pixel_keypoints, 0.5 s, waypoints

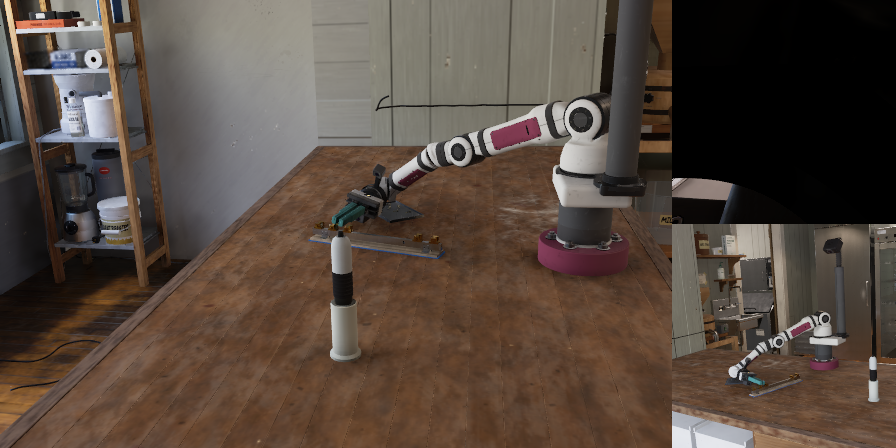R 9 -9 1542, -50 33 -80, 85 35 -38, 6. Camera 516, -4 -95 -31

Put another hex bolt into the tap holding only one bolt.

R527468501500492500507496502
